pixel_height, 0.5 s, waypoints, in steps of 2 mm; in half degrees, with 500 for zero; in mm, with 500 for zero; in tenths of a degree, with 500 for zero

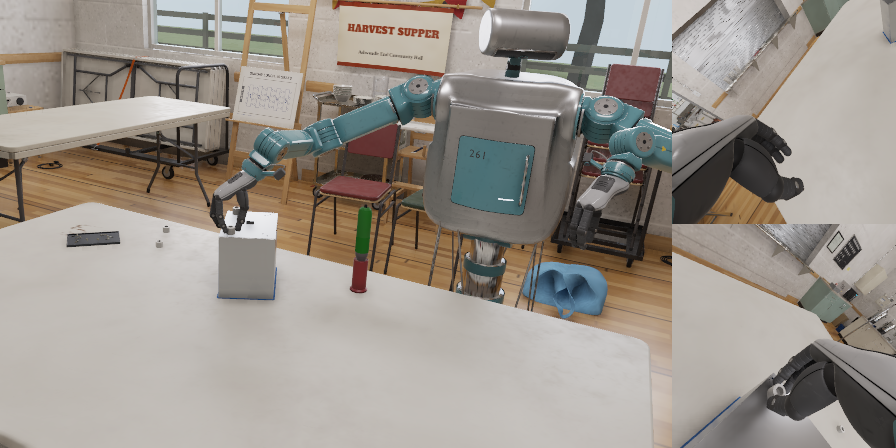R -225 514 1402, 3 100 -3, -95 1 -31, 15, tips 15 30 125, 22 60 127, 4 60 126. L 549 412 1184, 0 100 1, 71 0 70, 35, tips 15 -22 125, 21 -72 126, 4 -71 126. Base. Camera 1459, 2 33 94, 100 -7 0

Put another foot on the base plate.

R230225472500500500511t500493500i500507499m500506500 L582238523501501500501t500501500i500501500m500500500 B500499500
